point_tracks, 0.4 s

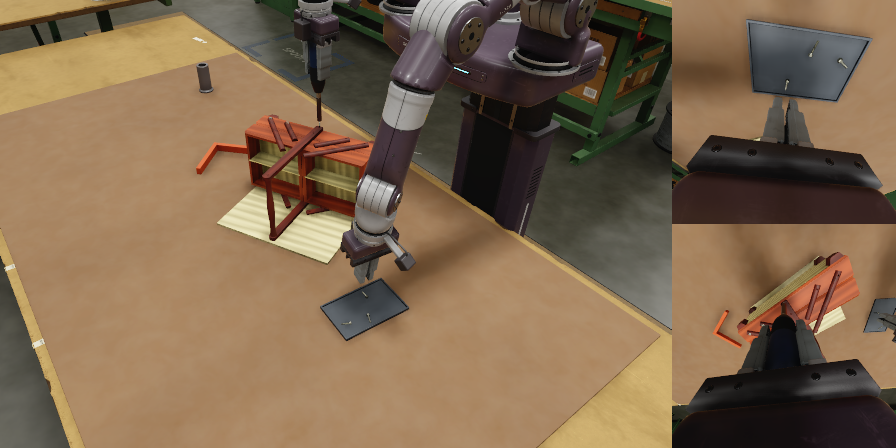R -40 -334 1152, 1 76 65, 62 50 -60, 34. L 55 96 1040, -7 65 75, -88 31 -35, 8. Base. Camera 802, 0 -77 -64
0: (314.9, 13.0, 1.075)
1: (309.2, 65.2, 1.168)
2: (324.2, 73.4, 1.136)
10: (370.4, 232.8, 0.950)
11: (356.6, 274.4, 1.035)
12: (368.9, 269.6, 1.045)
base: (0.000, 0.000, 0.000)

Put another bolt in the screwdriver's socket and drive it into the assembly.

0: (315.1, 14.7, 1.077)
1: (314.0, 69.2, 1.161)
2: (319.6, 72.3, 1.148)
10: (370.4, 232.8, 0.950)
11: (356.4, 274.5, 1.035)
12: (369.2, 269.5, 1.046)
